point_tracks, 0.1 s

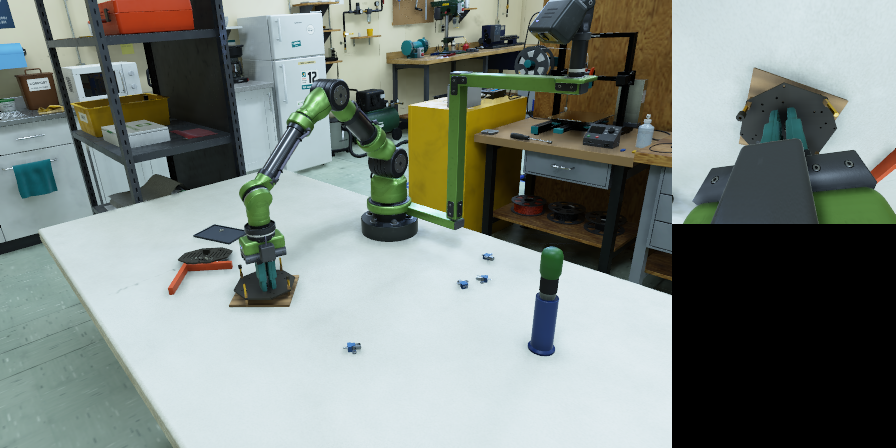R -161 140 1137, 6 92 38, -91 21 -36, 11. Camera 590, -6 -92 -38
0: (260.4, 236.1, 1.091)
1: (273.0, 280.8, 1.143)
2: (260.3, 284.3, 1.131)

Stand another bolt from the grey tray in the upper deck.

0: (260.3, 236.1, 1.091)
1: (276.3, 279.9, 1.146)
2: (256.8, 285.2, 1.128)
